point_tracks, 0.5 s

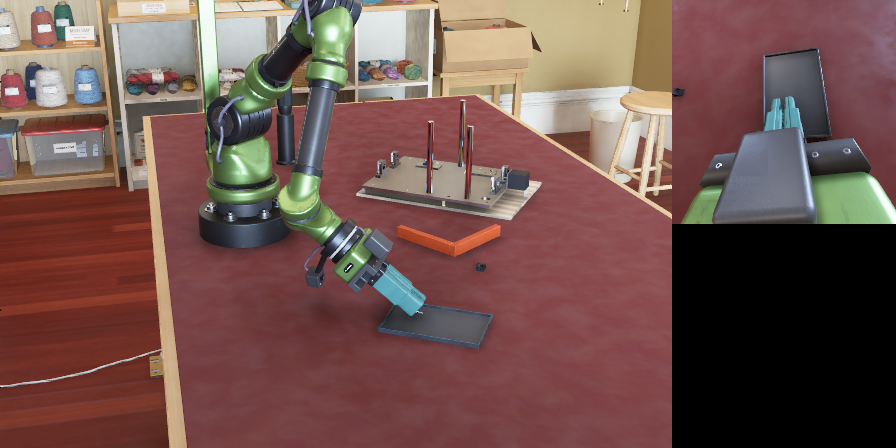R 113 115 1307, 76 65 2, -28 36 -89, 6. Camera 617, -1 -93 -37
0: (350.0, 248.1, 1.304)
1: (413.7, 297.0, 1.318)
2: (410.0, 304.8, 1.295)

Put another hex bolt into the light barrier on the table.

0: (366.4, 209.8, 1.301)
1: (422.6, 264.7, 1.327)
2: (421.6, 270.7, 1.301)
